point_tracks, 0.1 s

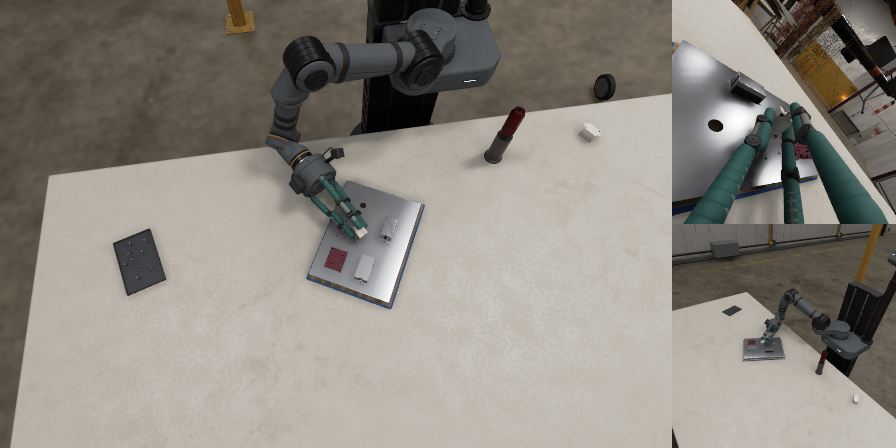R 49 7 1026, 62 75 -21, 4 -30 -95, 29. Base. Camera 1002, -2 -40 -92
0: (324.8, 189.0, 1.051)
1: (354.7, 228.8, 1.049)
2: (356.5, 222.7, 1.002)
base: (0.000, 0.000, 0.000)

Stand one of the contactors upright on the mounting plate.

0: (324.9, 189.3, 1.053)
1: (354.9, 228.6, 1.047)
2: (356.4, 223.6, 1.008)
